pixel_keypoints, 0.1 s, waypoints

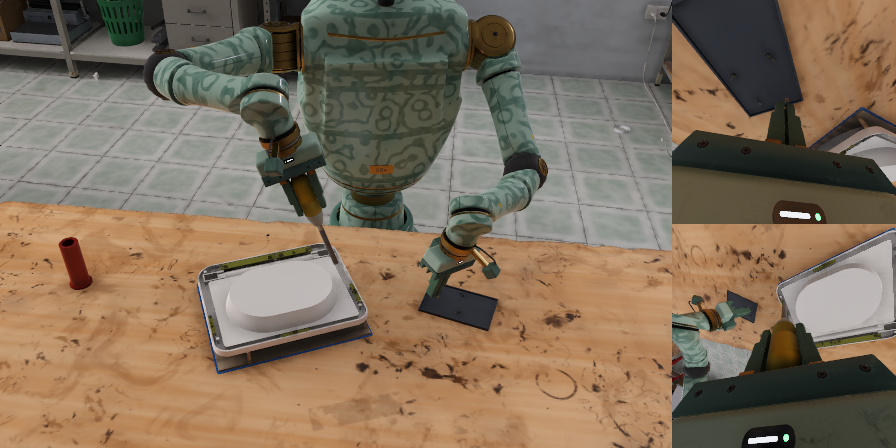R -46 -35 1121, 33 78 53, -94 34 8, 33. L 204 136 1304, -23 73 65, -81 23 -54, 2. Base. Camera 937, 0 -80 -60

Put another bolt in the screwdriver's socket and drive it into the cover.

R491411560526482552517489551 L618538499593599499594593499 B500500500
